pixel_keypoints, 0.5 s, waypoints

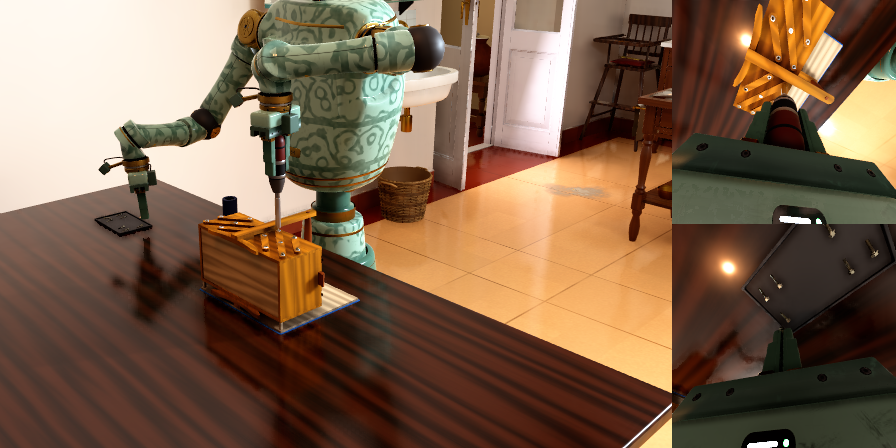R -511 -26 2061, 9 95 28, -22 -26 94, 2. L -120 -116 1572, -1 94 35, 52 -30 80, 35. Base. Camera 757, 1 -93 -36

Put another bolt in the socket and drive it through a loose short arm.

R304419494313485491315483488 L439327500446410497434418502
